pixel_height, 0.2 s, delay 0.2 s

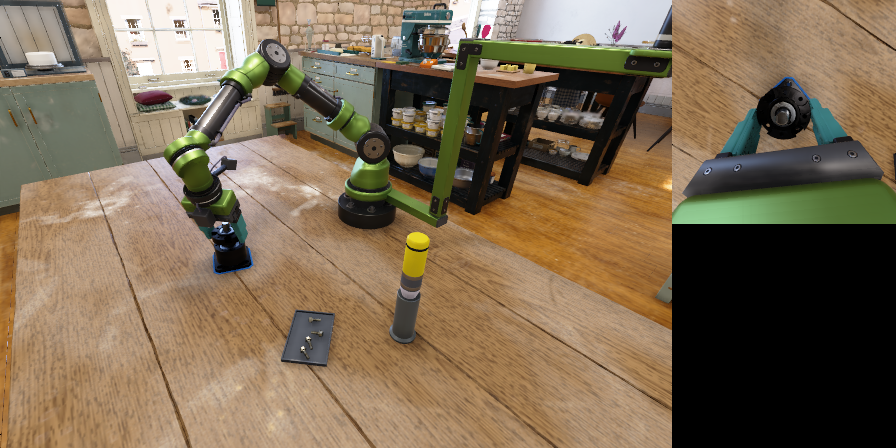R -243 415 631, 7 94 34, 98 -1 -19, 68. Camera 494, 1 52 85, 100 -1 0

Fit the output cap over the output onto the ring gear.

R226235072500500500490
